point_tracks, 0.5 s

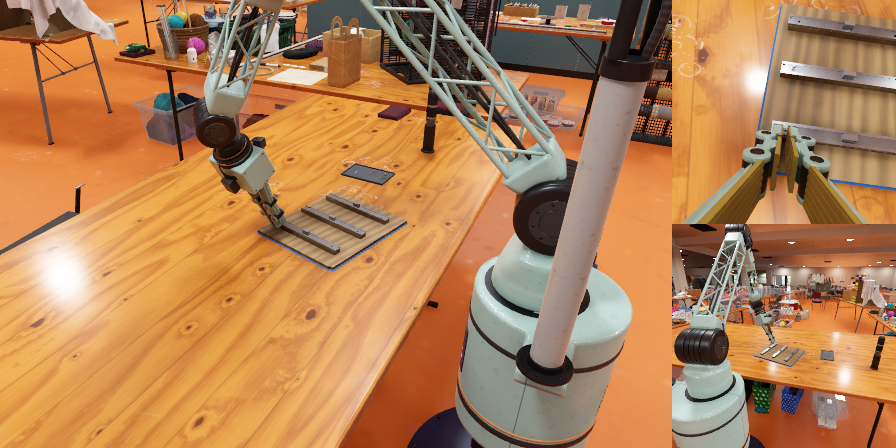R -156 -17 1388, 30 59 75, 75 34 -57, 5. Base. Camera 728, 1 -87 -50
0: (255.8, 186.6, 1.298)
1: (271.4, 214.6, 1.395)
2: (278.2, 217.9, 1.381)
base: (0.000, 0.000, 0.000)

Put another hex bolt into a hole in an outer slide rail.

0: (255.9, 187.5, 1.299)
1: (272.1, 215.7, 1.395)
2: (277.6, 218.4, 1.384)
